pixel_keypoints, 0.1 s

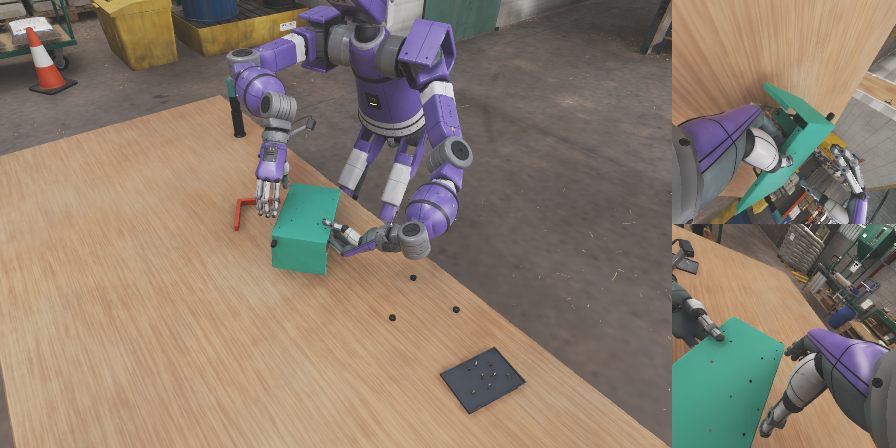R -143 -64 1108, 1 76 65, -20 64 -75, 96, tips 15 -12 123, 21 106 124, 4 106 125, -13 107 122. L -24 3 1094, -79 -59 15, 42 -71 -57, 0, tips 16 -42 124, 21 -53 124, 9 -52 126, -12 -46 120. Base. Camera 845, 0 -76 -65

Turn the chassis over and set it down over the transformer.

R438399500449441500435482500t500500500i500500500m500500500r500500500 L528543500491495499488503499t499465481i498521489m496507497r500503498 B500500500
